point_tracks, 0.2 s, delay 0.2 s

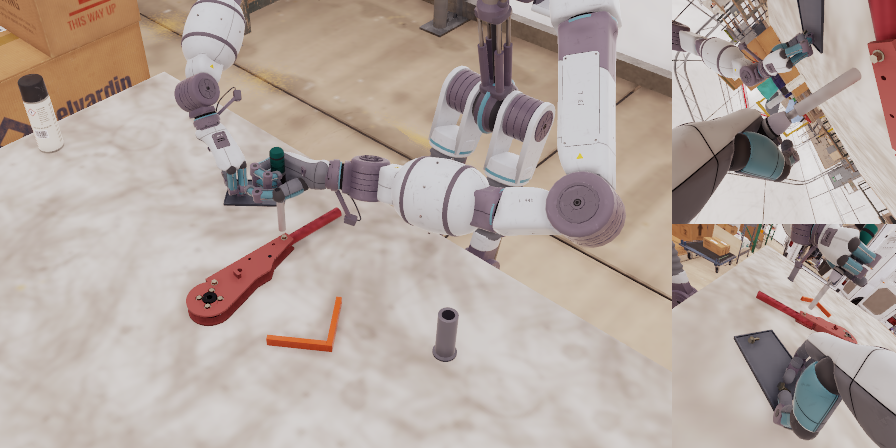R -250 -86 1929, 3 75 67, 47 58 -67, 5, tips 24 40 133, 27 76 135, 9 55 93. L -182 -73 1588, -85 33 -41, 52 59 -61, 0, tips 47 -77 128, 30 -52 80, 8 -50 80. Base. Camera 1970, -3 -75 -66
0: (228.0, 149.0, 1.849)
1: (231.9, 185.6, 1.937)
2: (235.7, 191.1, 1.920)
3: (0.024, 0.040, 0.133)
4: (0.027, 0.076, 0.135)
5: (0.009, 0.055, 0.093)
10: (296.9, 169.3, 1.638)
11: (247.7, 189.7, 1.582)
12: (243.2, 184.2, 1.595)
13: (0.047, -0.077, 0.128)
14: (0.030, -0.052, 0.080)
15: (0.008, -0.050, 0.080)
base: (0.000, 0.000, 0.000)

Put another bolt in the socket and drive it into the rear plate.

0: (228.0, 148.9, 1.849)
1: (232.1, 185.8, 1.936)
2: (235.5, 190.7, 1.921)
3: (0.024, 0.043, 0.133)
4: (0.027, 0.073, 0.135)
10: (297.0, 169.1, 1.638)
11: (247.8, 189.8, 1.582)
12: (243.3, 184.3, 1.595)
13: (0.046, -0.080, 0.126)
14: (0.031, -0.059, 0.073)
15: (0.007, -0.051, 0.079)
